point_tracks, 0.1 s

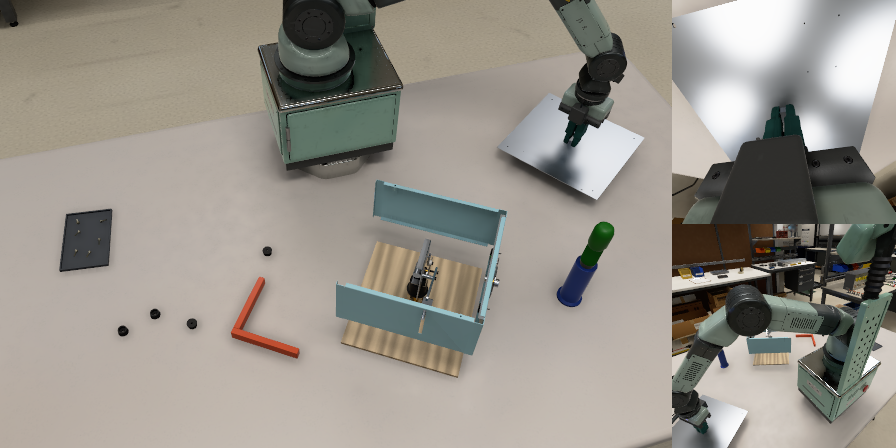R 536 -195 1467, 0 62 78, -77 -50 40, 8. Camera 1085, 0 -62 -78
0: (588.4, 95.9, 1.373)
1: (577.5, 139.7, 1.462)
2: (566.4, 134.2, 1.473)

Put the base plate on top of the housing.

0: (586.8, 89.6, 1.331)
1: (574.5, 133.9, 1.422)
2: (565.5, 130.8, 1.428)
